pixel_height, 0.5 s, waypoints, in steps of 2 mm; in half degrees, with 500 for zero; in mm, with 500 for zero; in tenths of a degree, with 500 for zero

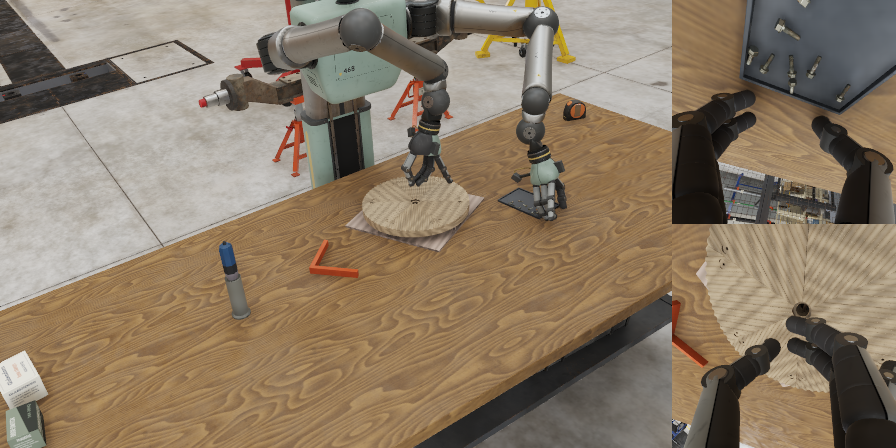R 127 926 1647, -28 95 -13, 85 31 42, 6, tips 0 -13 145, 23 11 147, 0 11 146, -23 101 131. L 511 1018 1578, 29 90 -34, 58 12 80, 55, tips 0 37 145, 23 -36 146, 0 -36 147, -23 -103 129. Base. Camera 1801, -6 53 84, 99 11 0

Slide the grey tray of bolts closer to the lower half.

R415180438500500500499t500500500i500500499m500500500r500503498 L554207390500500500501t500500500i500499501m500499500r500500500 B500500500
